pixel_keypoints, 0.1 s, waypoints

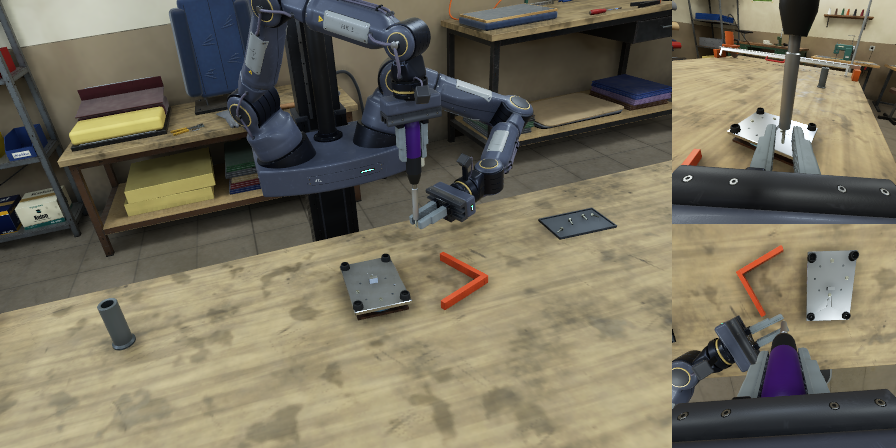R 158 -146 1026, 12 86 50, -97 22 -14, 32. L 185 -8 1110, -81 47 -36, -55 -37 75, 18. Base. Camera 688, -12 -86 -50

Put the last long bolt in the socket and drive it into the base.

R569305493577390491567393496 L620457499576489499587498499 B500500500
